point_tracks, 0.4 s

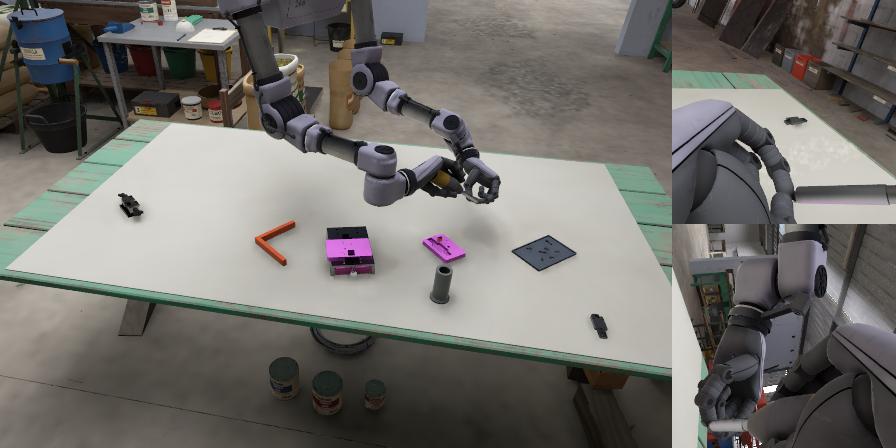R 295 -94 1221, 87 40 28, 28 -89 36, 22, tips 15 27 124, 22 65 126, 5 63 125, -12 57 122, -31 59 109. L 378 -50 1288, -30 93 -23, -90 -20 39, 0, tips 16 -41 108, 21 -51 109, 5 -44 67, -12 -41 60, -27 -39 54. Base. Camera 827, 1 -82 -58
0: (413.0, 164.9, 1.187)
1: (451.0, 192.7, 1.213)
2: (454.3, 178.3, 1.228)
3: (0.015, 0.027, 0.124)
4: (0.022, 0.065, 0.126)
5: (0.005, 0.063, 0.125)
6: (-0.012, 0.057, 0.122)
7: (-0.031, 0.059, 0.109)
10: (487.8, 163.5, 1.316)
11: (473.7, 203.4, 1.292)
12: (481.3, 204.8, 1.284)
13: (0.016, -0.041, 0.108)
14: (0.021, -0.051, 0.109)
15: (0.005, -0.044, 0.067)
16: (-0.012, -0.041, 0.060)
17: (-0.027, -0.039, 0.054)
base: (0.000, 0.000, 0.000)

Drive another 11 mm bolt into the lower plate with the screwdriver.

0: (413.1, 164.6, 1.186)
1: (451.5, 190.0, 1.215)
2: (453.7, 180.6, 1.225)
3: (0.020, 0.066, 0.107)
4: (0.020, 0.039, 0.115)
5: (0.004, 0.054, 0.121)
10: (488.3, 162.3, 1.315)
11: (474.2, 202.3, 1.291)
12: (481.9, 203.6, 1.283)
13: (0.017, -0.042, 0.108)
14: (0.021, -0.047, 0.106)
15: (0.005, -0.044, 0.068)
16: (-0.012, -0.041, 0.059)
17: (-0.027, -0.039, 0.055)
